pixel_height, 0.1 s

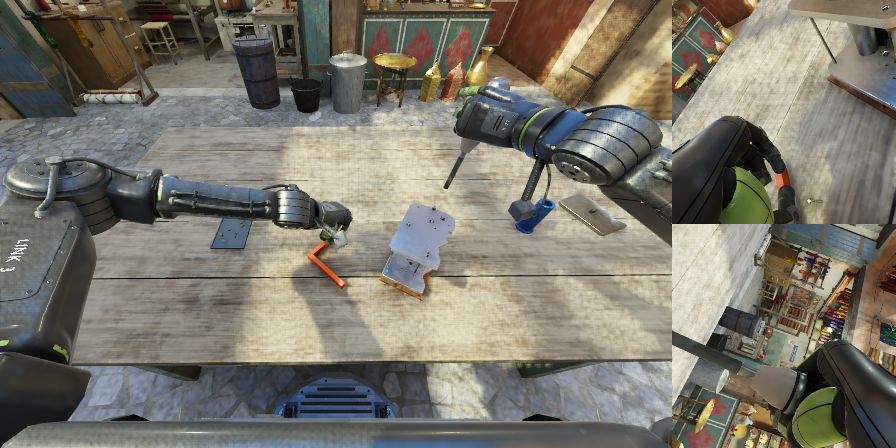R 262 225 443, 33 35 88, -92 -7 38, 0, tips 15 41 122, 21 47 124, 5 48 122, -12 47 122, -27 88 110. L 4 504 377, 3 100 4, -65 5 -76, 5, tips 17 -32 107, 18 -61 108, 7 -43 74, -10 -40 66, -22 -39 60. Base. Head 0 50. Camera 570, 0 77 64, 100 0 0

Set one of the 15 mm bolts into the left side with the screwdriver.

R478115355501496493500t509523490i497477486m500499499l500500500 L337236067500500500499t500500500i500499500m500500500r500500500l500500500 B500500500
